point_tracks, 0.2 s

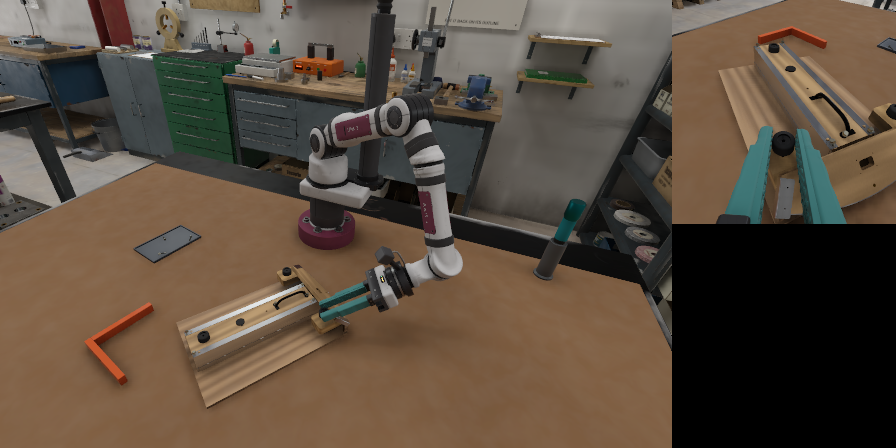R -19 171 683, -91 40 14, -11 -55 83, 21. Camera 599, 4 -83 -55
0: (381.4, 286.3, 0.667)
1: (326.7, 316.6, 0.667)
2: (324.8, 301.2, 0.700)

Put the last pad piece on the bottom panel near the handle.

0: (381.1, 289.3, 0.673)
1: (326.9, 318.4, 0.675)
2: (325.3, 305.1, 0.704)
